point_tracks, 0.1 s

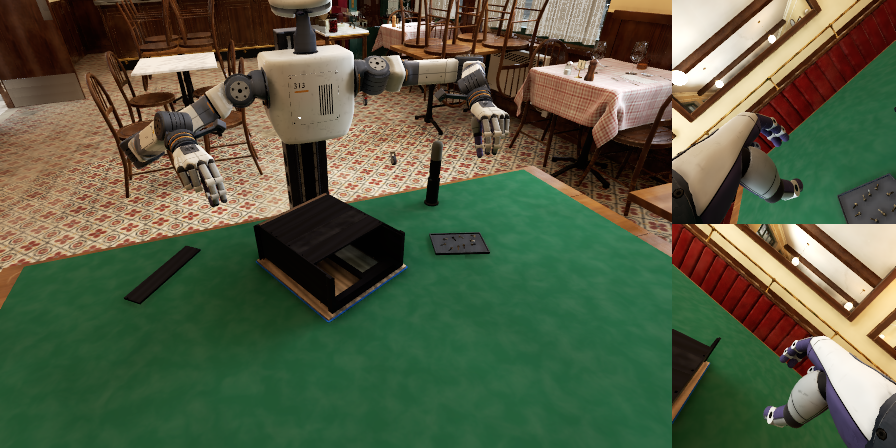R -266 -54 868, 31 94 13, 45 -2 -90, 67, tips 15 6 124, 24 88 125, 6 89 125, -10 40 66, -21 39 59. L 386 -189 1017, 6 100 6, -1 -6 100, 57, tips 15 -10 124, 24 -83 125, 6 -83 125, -10 -40 66, -21 -39 60. Base. Camera 1441, -4 -83 -55
0: (195.4, 146.0, 0.852)
1: (211.3, 200.1, 0.907)
2: (218.1, 197.0, 0.828)
3: (0.015, 0.006, 0.124)
4: (0.024, 0.088, 0.125)
5: (0.006, 0.089, 0.125)
6: (-0.010, 0.040, 0.066)
7: (-0.021, 0.039, 0.059)
10: (482.6, 102.8, 1.009)
11: (478.7, 151.7, 1.055)
12: (490.3, 148.0, 0.978)
13: (0.015, -0.010, 0.124)
14: (0.024, -0.083, 0.125)
15: (0.006, -0.083, 0.125)
16: (-0.010, -0.040, 0.066)
17: (-0.021, -0.039, 0.060)
base: (0.000, 0.000, 0.000)

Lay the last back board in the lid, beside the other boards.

0: (187.4, 154.3, 0.863)
1: (204.5, 206.2, 0.910)
2: (210.4, 205.5, 0.861)
3: (0.016, 0.029, 0.122)
4: (0.023, 0.076, 0.125)
5: (0.006, 0.077, 0.124)
6: (-0.010, 0.040, 0.063)
7: (-0.020, 0.039, 0.056)
10: (482.6, 102.7, 1.009)
11: (478.6, 151.6, 1.055)
12: (490.2, 147.9, 0.978)
14: (0.024, -0.082, 0.125)
17: (-0.021, -0.039, 0.059)
